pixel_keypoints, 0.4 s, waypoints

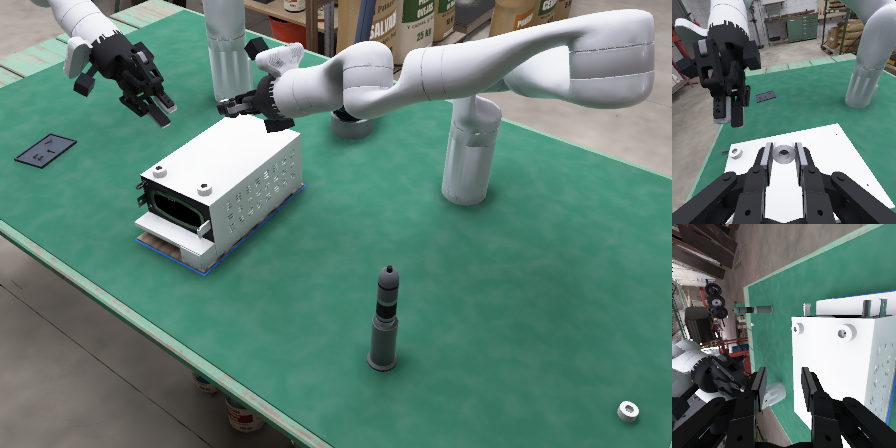R -304 -200 1117, 67 74 -2, -44 42 80, 39. L -176 -207 1119, -72 -2 70, 65 -39 66, 24. Camera 826, 1 -76 -65

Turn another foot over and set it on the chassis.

R285257457328352501310357497 L448251532426307532417309548
